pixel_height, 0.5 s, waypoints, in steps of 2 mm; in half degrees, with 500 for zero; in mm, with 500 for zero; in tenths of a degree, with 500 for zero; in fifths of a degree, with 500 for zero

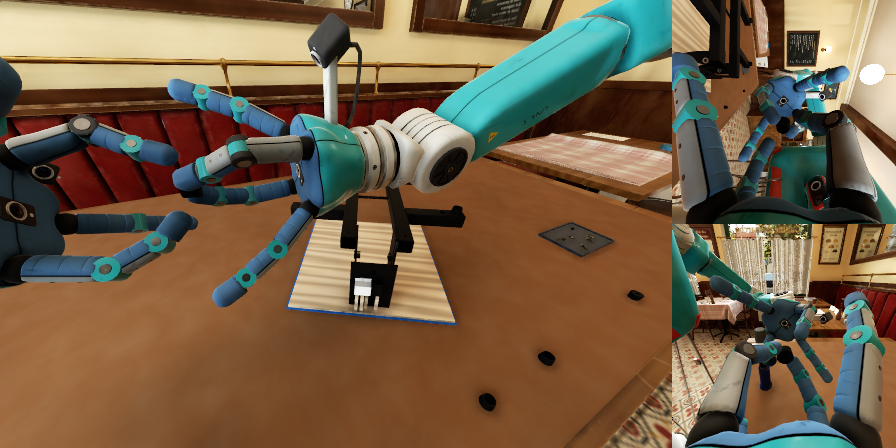R -101 70 154, -91 0 -41, -28 71 65, 12, tips 0 -12 123, 81 0 119, 0 13 123, -81 0 119. L -121 68 145, 91 0 41, -29 -71 64, 35, tips 0 24 123, 96 0 108, 0 -24 123, -96 0 108. Base. Head -24 34. Camera 1124, 0 56 83, 100 0 0

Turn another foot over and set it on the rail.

R199185527500500500488t500506497i500500500m500491496r500500500 L179186528500500500496t500496500i500500500m500503500r500500500 B500500500
